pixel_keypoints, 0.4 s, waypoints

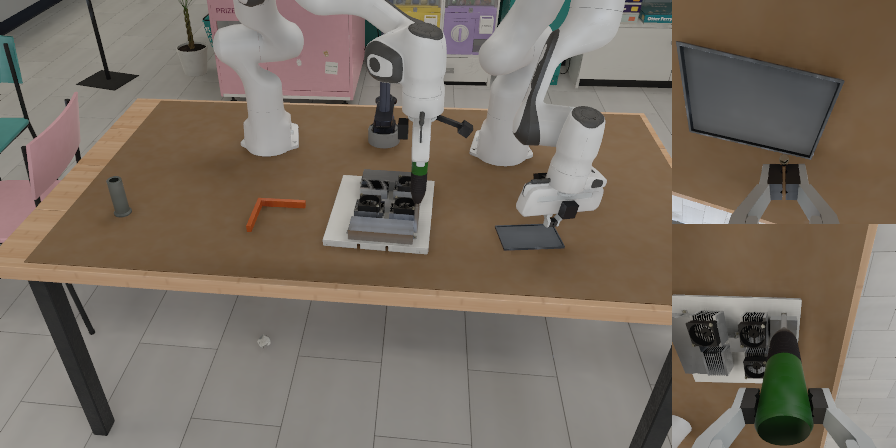R 191 -156 1376, 5 81 59, -15 59 -80, 37. L 519 -6 1477, -7 80 59, 97 -8 22, 2. Camera 939, -3 -81 -59

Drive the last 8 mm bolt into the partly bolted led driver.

R594282476593356466590363488 L731430502706487506698487498
